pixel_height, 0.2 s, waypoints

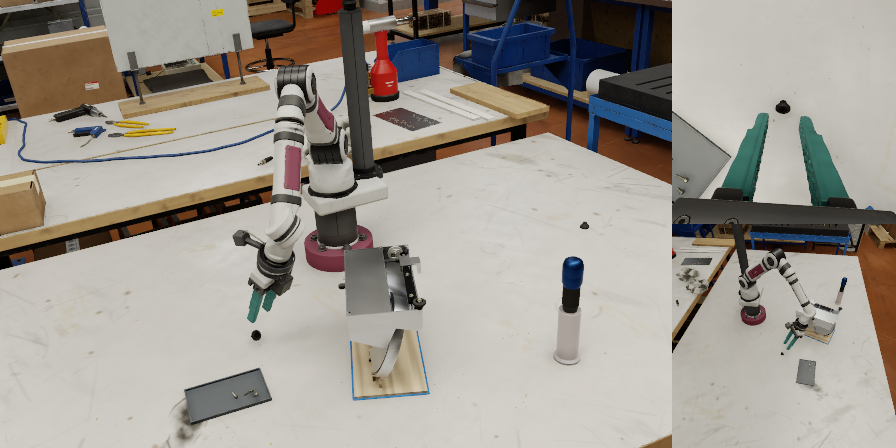R -226 736 1115, -35 89 30, 62 -2 78, 32. Camera 818, -4 45 89, 99 10 0

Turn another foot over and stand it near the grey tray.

R259319058502500505500
